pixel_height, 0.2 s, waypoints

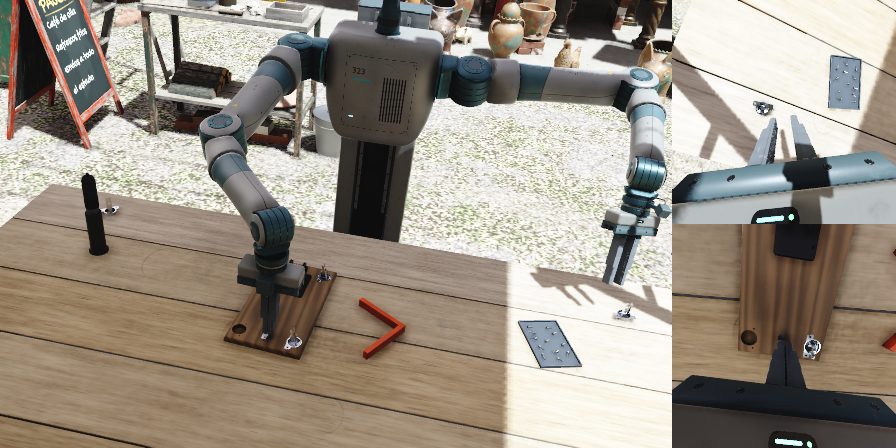R -72 939 1024, 0 100 0, 97 0 -26, 0. L 734 885 1199, -10 95 -30, -94 -20 -29, 25. Base. Camera 982, 4 54 84, 100 -8 0

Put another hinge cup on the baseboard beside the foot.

R268326043500500500499 L623281090496523487500 B500500500
